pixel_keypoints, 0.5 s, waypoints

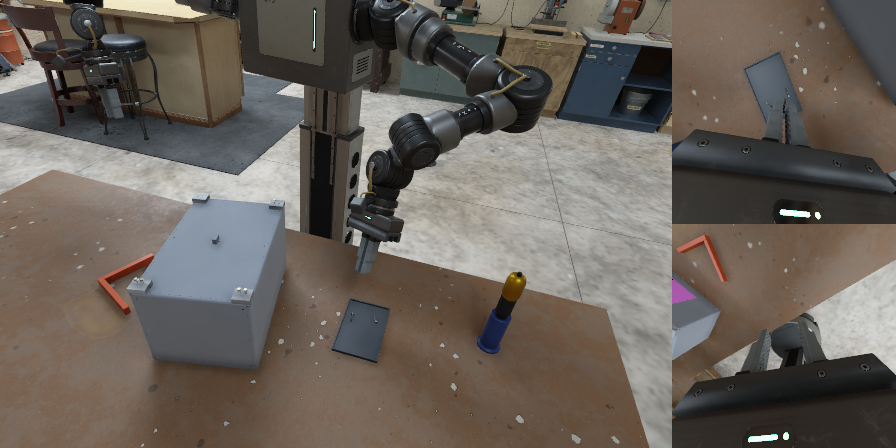R -587 -294 1028, 8 91 41, -74 -22 63, 39. L 58 90 817, -24 95 19, -63 -30 72, 6. Base. Camera 678, 5 -81 -58

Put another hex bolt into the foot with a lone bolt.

R265261500 L548429440522508454522512453 B500500500
